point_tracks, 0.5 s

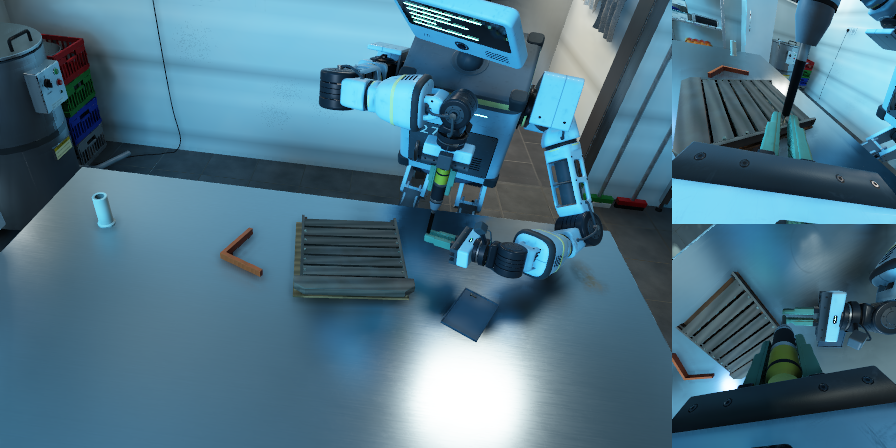R 252 -90 1212, -7 77 63, 93 28 -24, 32. L 249 32 1305, -84 -27 48, 54 -50 68, 11. Base. Camera 937, 7 -78 -63
0: (449.1, 143.2, 1.136)
1: (428.0, 183.4, 1.218)
2: (449.0, 189.0, 1.206)
10: (474.2, 248.5, 1.248)
11: (432.3, 232.2, 1.316)
12: (427.4, 238.3, 1.294)
base: (0.000, 0.000, 0.000)

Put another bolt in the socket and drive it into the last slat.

0: (448.4, 134.7, 1.130)
1: (430.8, 176.6, 1.210)
2: (444.7, 180.3, 1.202)
10: (474.2, 248.7, 1.248)
11: (432.3, 232.2, 1.316)
12: (427.4, 238.3, 1.295)
